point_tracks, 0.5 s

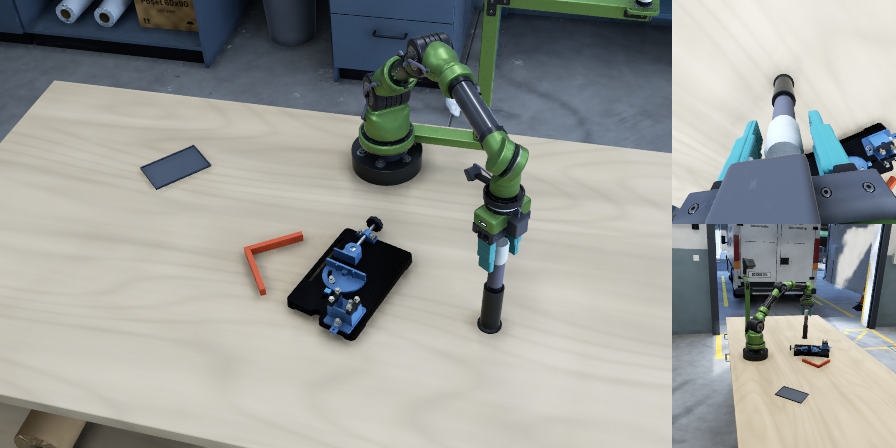R 293 55 1476, 7 73 68, -77 47 -43, 54. Camera 1287, -5 -71 -70
0: (502.0, 203.9, 1.394)
1: (511.6, 243.7, 1.491)
2: (483.3, 263.7, 1.460)

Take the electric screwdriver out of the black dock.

0: (500.2, 217.7, 1.418)
1: (509.9, 256.1, 1.515)
2: (482.0, 276.0, 1.484)
